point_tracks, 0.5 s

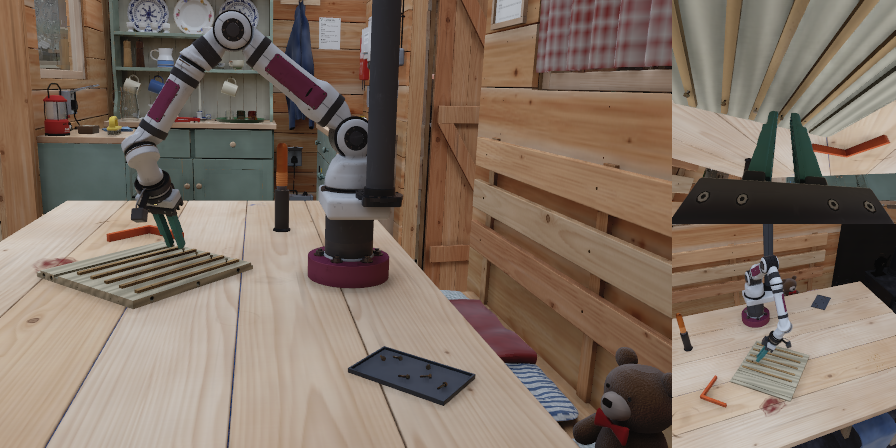R -347 38 1323, 9 72 69, -96 -11 24, 16. Camera 1149, 2 -98 -22
0: (158.3, 198.8, 1.241)
1: (181.6, 241.6, 1.319)
2: (166.5, 239.6, 1.328)

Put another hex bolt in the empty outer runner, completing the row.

0: (143.8, 202.6, 1.147)
1: (165.6, 244.1, 1.237)
2: (147.4, 248.1, 1.229)
